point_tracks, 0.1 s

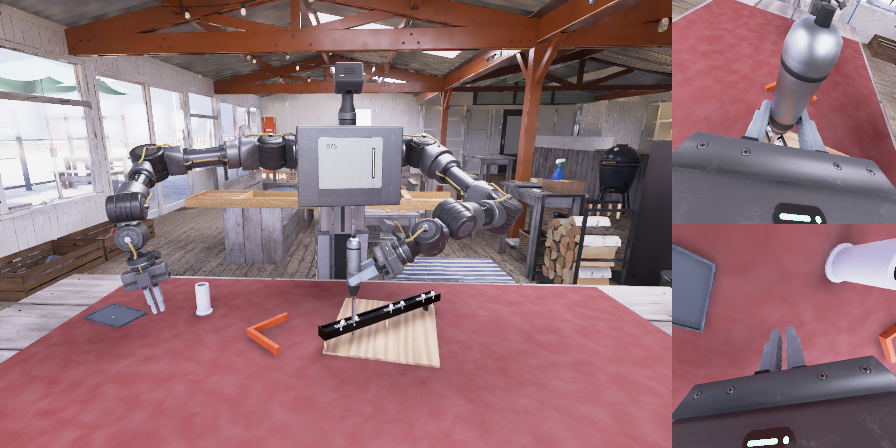R -494 232 1024, 23 95 20, 93 -28 23, 8. L 43 131 913, -88 47 9, -2 -24 97, 35. Base. Camera 527, 0 -97 -24
0: (142.8, 266.5, 1.000)
1: (152.1, 308.2, 1.021)
2: (162.7, 304.8, 1.027)
10: (395.5, 253.5, 0.902)
11: (351.5, 271.7, 0.940)
12: (353.0, 280.2, 0.887)
base: (0.000, 0.000, 0.000)

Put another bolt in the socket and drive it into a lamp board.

0: (133.3, 264.9, 1.007)
1: (141.0, 306.0, 1.032)
2: (151.0, 304.2, 1.031)
10: (395.6, 253.2, 0.902)
11: (352.1, 273.9, 0.923)
12: (352.7, 277.0, 0.904)
